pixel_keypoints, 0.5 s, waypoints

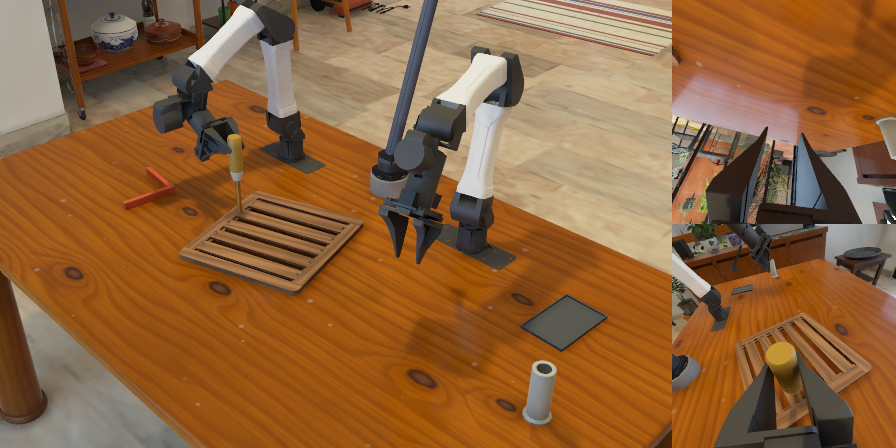R -225 -173 1846, 58 71 -40, -78 33 -53, 31. L 137 58 1547, -30 96 2, 85 27 -46, 40. Camera 1026, -2 -84 -54

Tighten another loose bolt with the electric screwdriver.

R371331502405381500390389503 L591453500586551500558537500
